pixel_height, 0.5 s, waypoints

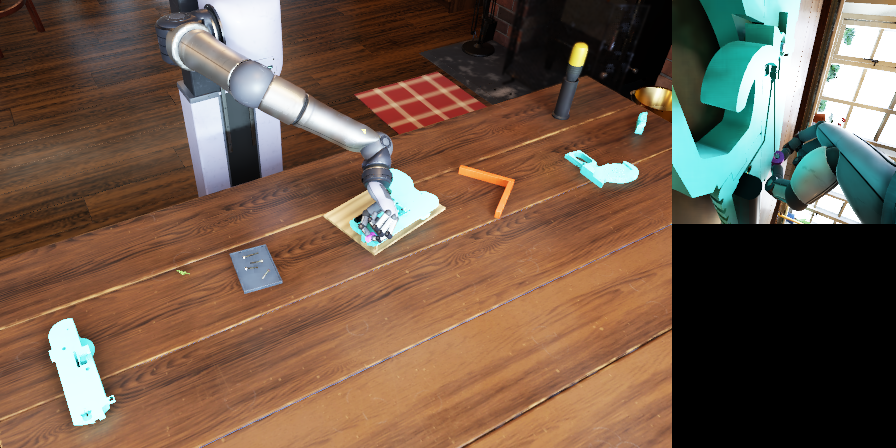R 76 852 904, -51 66 -56, 67 -10 -73, 2, tips 15 27 91, 16 46 92, 6 37 56, -9 35 50. Base. Camera 884, 1 67 74, 100 -1 0

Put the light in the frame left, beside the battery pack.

R368239030500500500498t500504498i500497498r500500500 B500500500
